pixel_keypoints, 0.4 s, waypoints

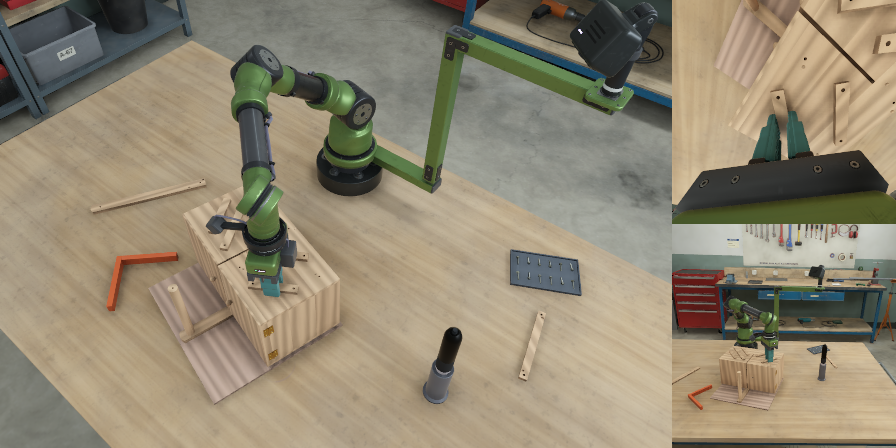R -112 107 968, 0 65 76, 14 -75 64, 14. Camera 1745, 0 -65 -76

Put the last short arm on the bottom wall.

R430526502433606496440572506
